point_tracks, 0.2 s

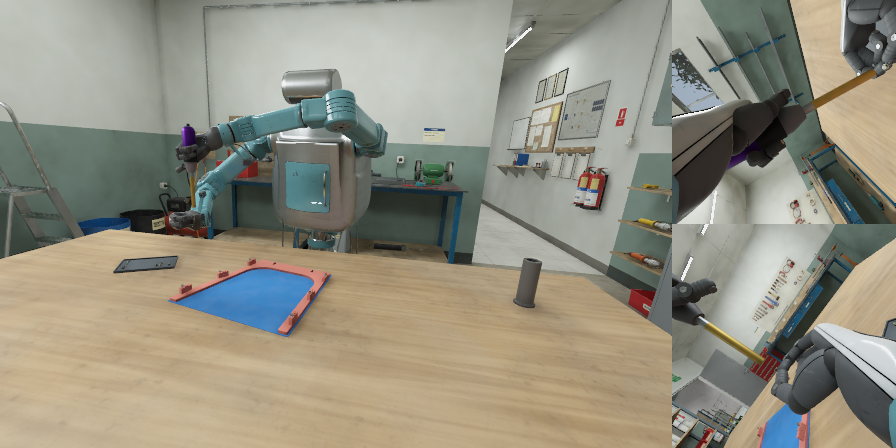R -401 -16 867, 76 0 -64, -64 16 -75, 0, tips 18 40 106, 19 52 108, 7 45 63. L -411 -168 783, -26 56 -79, 96 7 -27, 0, tips 65 -96 79, 21 -29 75, 5 -27 62. Base. Camera 353, 4 -97 -24
0: (176.1, 217.9, 0.944)
1: (197.5, 216.9, 0.875)
2: (190.6, 218.0, 0.860)
3: (0.018, 0.040, 0.106)
4: (0.019, 0.052, 0.108)
5: (0.007, 0.045, 0.063)
10: (203.3, 141.5, 0.877)
11: (178.3, 157.7, 0.780)
12: (171.9, 157.6, 0.785)
13: (0.065, -0.096, 0.079)
14: (0.021, -0.029, 0.075)
15: (0.005, -0.027, 0.062)
base: (0.000, 0.000, 0.000)

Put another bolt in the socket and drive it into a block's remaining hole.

0: (176.1, 217.9, 0.944)
1: (197.5, 217.0, 0.875)
2: (190.6, 218.0, 0.859)
3: (0.019, 0.045, 0.103)
4: (0.020, 0.047, 0.105)
5: (0.007, 0.044, 0.064)
10: (203.0, 142.5, 0.877)
11: (178.6, 158.9, 0.780)
12: (172.0, 158.9, 0.785)
13: (0.065, -0.095, 0.080)
14: (0.022, -0.030, 0.067)
15: (0.006, -0.032, 0.057)
